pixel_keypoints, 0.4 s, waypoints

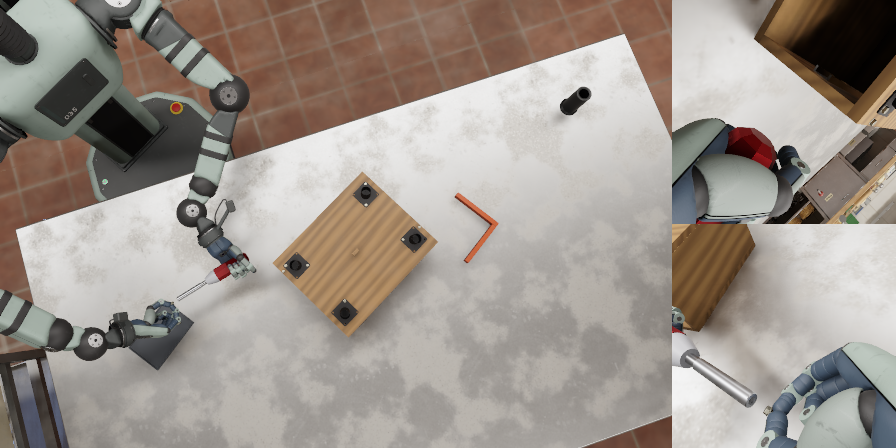R -391 188 1299, 33 -71 62, 69 63 36, 0, tips 15 33 90, 16 44 91, 6 37 56, -8 35 50. L -207 123 1283, 57 64 -51, -25 -46 -85, 0, tips 30 -55 85, 16 -29 60, 4 -28 60, -7 -25 56. Base. Camera 1418, 0 -15 -99

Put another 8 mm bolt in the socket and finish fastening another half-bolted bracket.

R309677498334611500340618499t500503499i500498499m500500501r500500500 L388526499410574500413579500t498496498i501492485m501490489r499490488 B500500500
